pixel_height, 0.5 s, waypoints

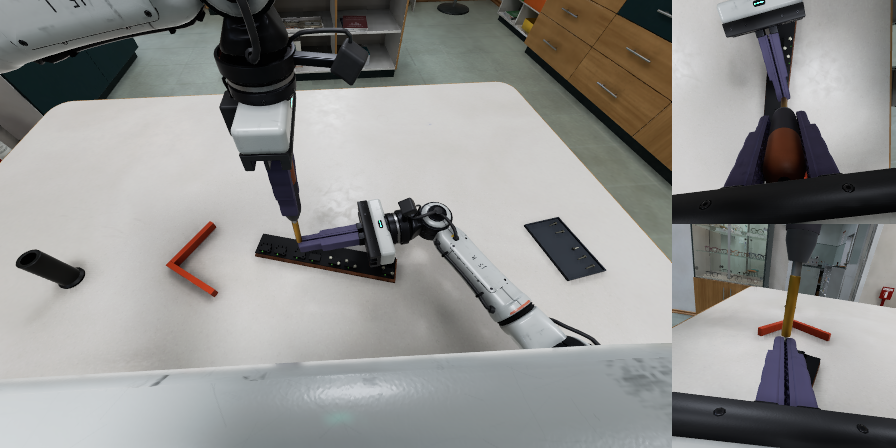R -62 445 251, -98 11 -14, -14 0 99, 2. L -70 299 249, 0 100 0, 5 0 -100, 32. Base. Camera 522, 0 83 56, 100 0 0

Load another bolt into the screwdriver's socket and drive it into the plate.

R305242078500500501511 L289197223500500500490 B500500500
